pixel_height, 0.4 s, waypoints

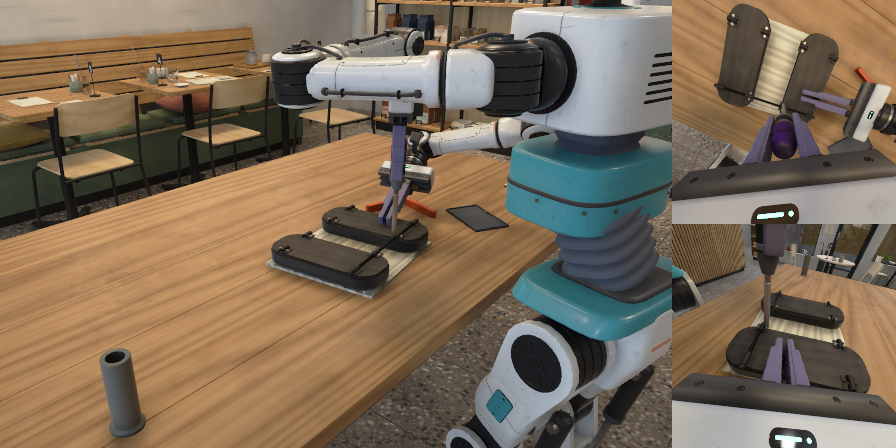R 118 506 1193, -40 44 -80, -90 -1 45, 7. L 130 371 1125, -1 100 0, 9 0 100, 32. Base. Camera 565, 0 40 92, 100 0 0

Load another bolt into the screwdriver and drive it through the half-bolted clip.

R386219053501501498501 L395172191500500500468 B500500500
